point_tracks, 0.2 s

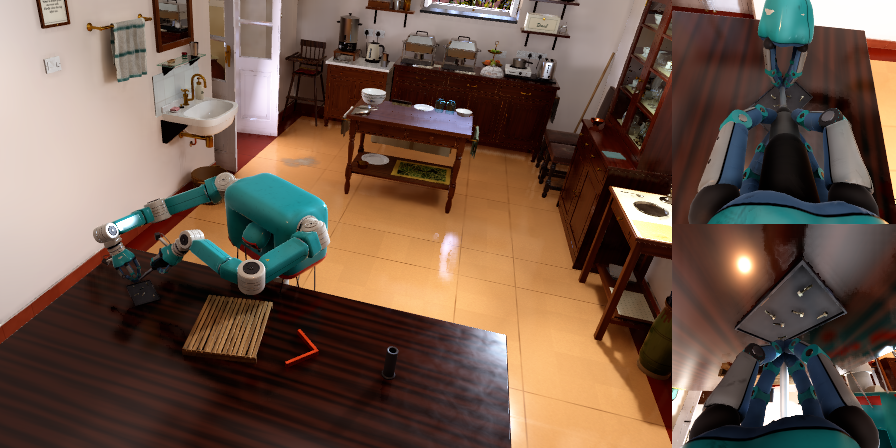R -793 216 2016, 41 85 33, 79 -51 33, 0, tips 0 -7 124, 7 0 125, 0 5 124, -6 0 124. L -680 157 1954, -73 48 49, -31 -87 39, 22, tips 0 20 123, 19 0 122, 0 -16 122, -16 0 122. Base. Camera 2069, 8 -87 -49
0: (118.3, 252.3, 1.977)
1: (132.6, 278.9, 2.013)
2: (137.3, 276.1, 2.020)
3: (0.000, -0.007, 0.124)
4: (0.007, 0.000, 0.125)
5: (0.000, 0.005, 0.124)
6: (-0.006, 0.000, 0.124)
10: (175.9, 249.7, 1.896)
11: (157.0, 259.0, 1.963)
12: (158.9, 268.9, 1.946)
13: (0.000, 0.020, 0.123)
14: (0.019, 0.000, 0.122)
15: (0.000, -0.016, 0.122)
16: (-0.016, 0.000, 0.122)
base: (0.000, 0.000, 0.000)

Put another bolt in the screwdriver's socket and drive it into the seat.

0: (117.1, 253.2, 1.981)
1: (131.4, 279.7, 2.017)
2: (136.1, 276.9, 2.023)
3: (0.000, 0.002, 0.120)
4: (-0.004, 0.000, 0.119)
5: (0.000, -0.004, 0.119)
6: (0.003, 0.000, 0.119)
10: (175.9, 249.6, 1.896)
11: (157.3, 260.5, 1.960)
12: (158.5, 267.0, 1.949)
13: (-0.001, -0.002, 0.110)
14: (-0.013, -0.002, 0.100)
15: (-0.005, 0.013, 0.102)
16: (0.015, -0.002, 0.099)
